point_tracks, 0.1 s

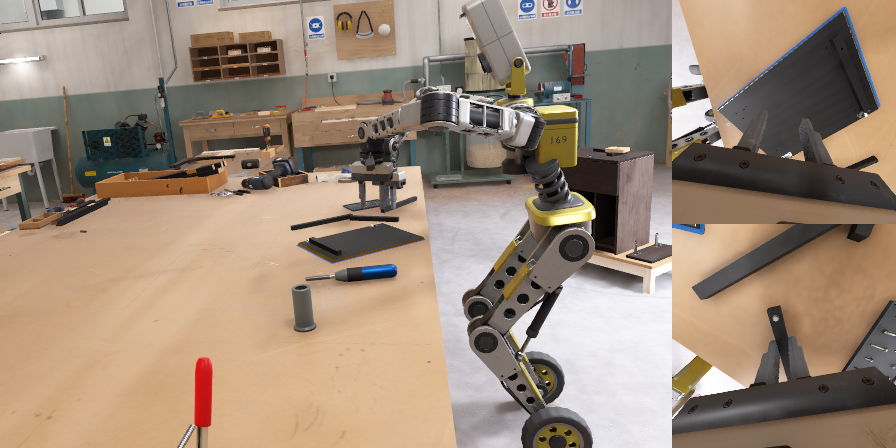R 190 -66 2077, 8 96 26, -80 -9 59, 14. L 106 -57 1712, 3 96 28, -94 -6 34, 45. Base. Camera 521, -8 -96 -26
0: (387.3, 170.6, 2.046)
1: (393.4, 204.7, 2.067)
2: (385.2, 204.0, 2.087)
10: (370.9, 162.3, 1.679)
11: (360.9, 202.8, 1.723)
12: (382.6, 204.0, 1.701)
base: (0.000, 0.000, 0.000)

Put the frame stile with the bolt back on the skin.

0: (386.7, 163.6, 2.039)
1: (391.3, 197.7, 2.064)
2: (386.4, 197.4, 2.076)
10: (373.7, 161.4, 1.683)
11: (357.8, 197.7, 1.742)
12: (377.6, 203.9, 1.715)
